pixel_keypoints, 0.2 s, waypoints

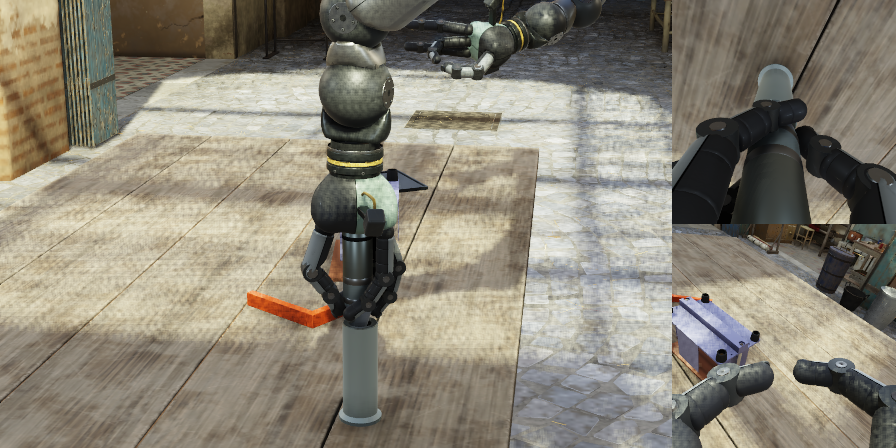R 174 -273 1876, -85 36 -37, -52 -56 64, 12, tips 0 -16 129, 23 102 129, 0 14 131, -23 103 129. L 18 85 1198, -1 96 29, -99 3 -15, 24, tips 0 15 144, 23 6 143, 0 -27 148, -23 6 143. Camera 568, -1 -96 -29

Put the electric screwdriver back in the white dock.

R656230500606269499594254501t500500500i500500500m500501500r500501500 L518463502502620503529619501t500483492i500501501m500528489r500501500
